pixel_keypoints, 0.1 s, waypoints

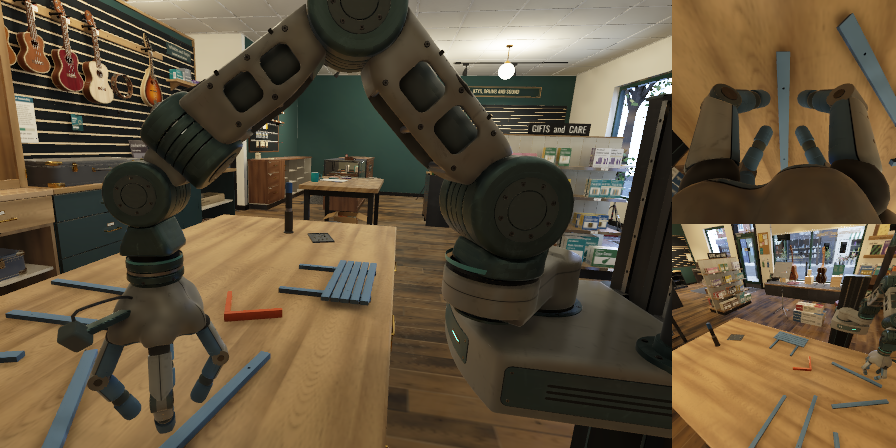R -215 219 448, -3 98 21, -41 -21 89, 56, tips 0 -38 158, 37 0 157, 0 37 158, -37 0 158. Base. Camera 398, 4 -98 -21

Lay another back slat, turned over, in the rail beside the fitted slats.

R332633531338792527338731532t500500500i500500500m500500500r500500500 B500500500
